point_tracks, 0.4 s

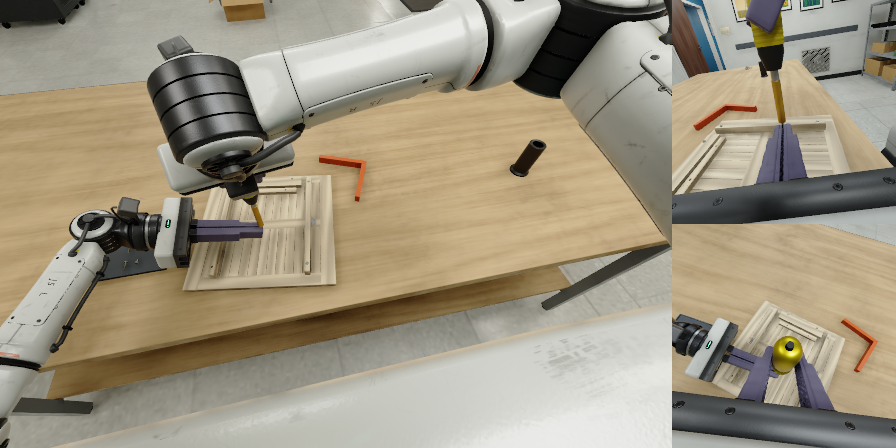R -148 -73 444, -24 1 97, 92 -32 23, 32. L -160 13 558, 94 -1 34, 21 80 -56, 1. Base. Head -12 55. Camera 542, 0 -57 -82
0: (233.5, 160.5, 0.328)
1: (226.0, 182.1, 0.438)
2: (258.6, 173.0, 0.450)
10: (188.9, 230.2, 0.518)
11: (255.9, 233.6, 0.552)
12: (255.4, 225.0, 0.564)
base: (0.000, 0.000, 0.000)
head: (-0.210, 0.959)

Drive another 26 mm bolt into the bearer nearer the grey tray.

0: (255.3, 150.7, 0.337)
1: (235.8, 181.7, 0.439)
2: (245.8, 174.8, 0.447)
10: (188.8, 230.1, 0.518)
11: (255.7, 233.4, 0.552)
12: (255.2, 224.8, 0.564)
